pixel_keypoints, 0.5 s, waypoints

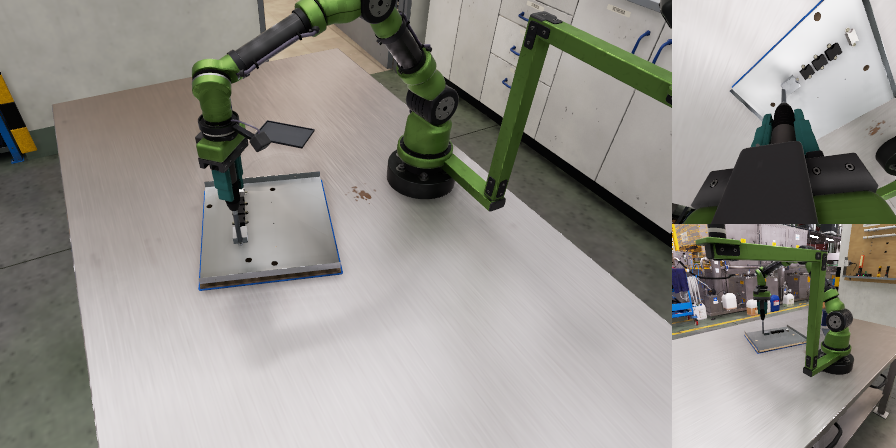R -202 -69 949, 0 75 67, 33 -63 70, 30. Camera 752, 0 -74 -67

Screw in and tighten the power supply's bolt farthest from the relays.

R385367499392452511397442489
